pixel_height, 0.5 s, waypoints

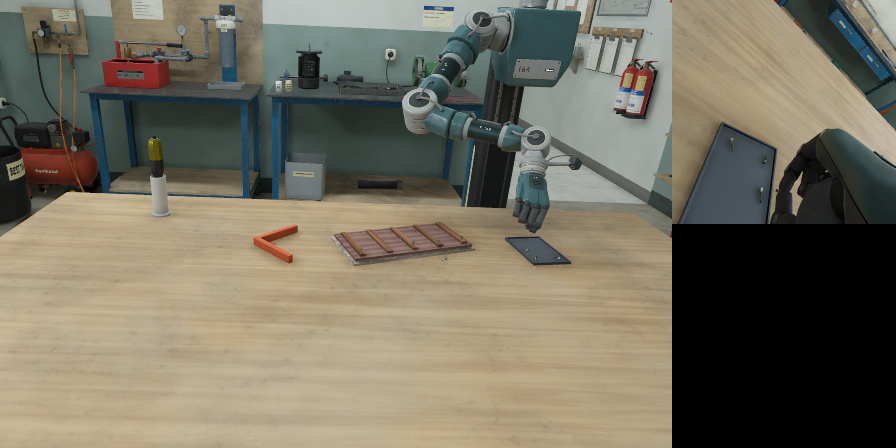R 492 475 1142, -11 99 -1, -12 -2 -99, 0, tips 17 40 106, 19 53 108, 6 43 70, -10 41 63, -22 40 57. Base. Camera 527, 2 38 92, 100 -4 0

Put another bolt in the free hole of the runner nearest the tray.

R496217070496445541501t500501499i500499499m500500500r500500501l501500501 B500499500
